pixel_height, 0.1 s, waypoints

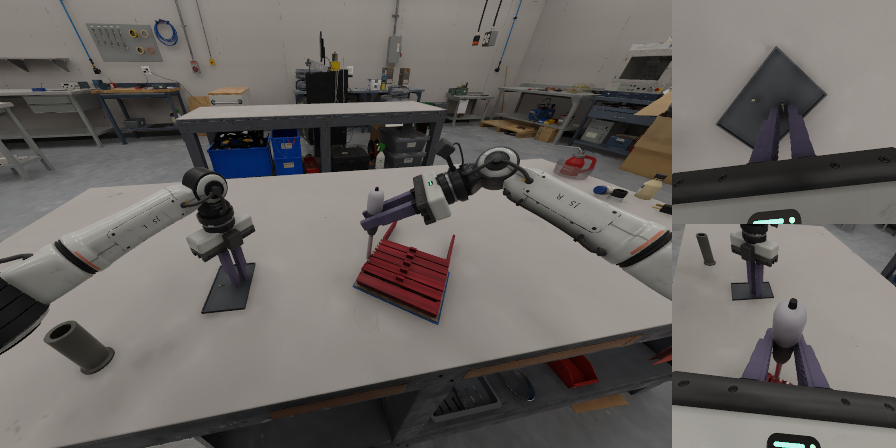R 75 289 432, -82 54 19, 22 -1 98, 30. L -248 445 392, 1 100 -2, 55 1 84, 14. Base. Camera 460, 0 57 82, 100 0 0

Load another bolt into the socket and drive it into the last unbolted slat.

R367221163497499501490 L239277014500500500493 B500500500
